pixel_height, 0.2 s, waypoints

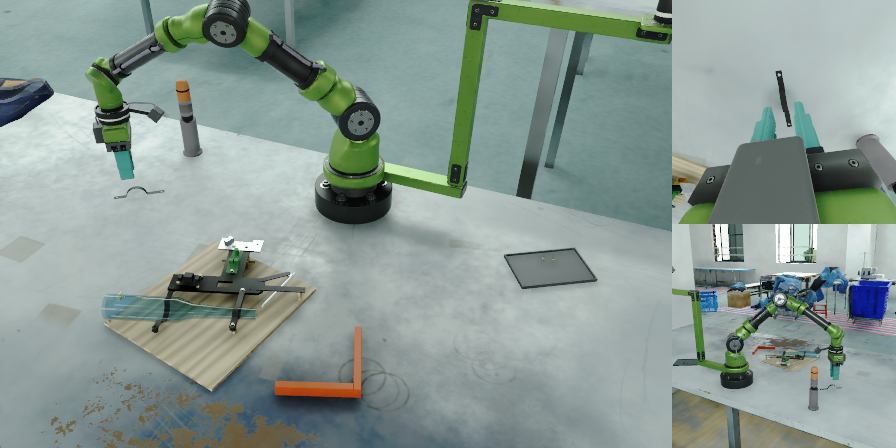R -461 719 1165, 0 100 0, -25 0 97, 27. Camera 787, 0 60 80, 100 0 0

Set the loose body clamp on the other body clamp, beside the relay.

R128173055500501500493
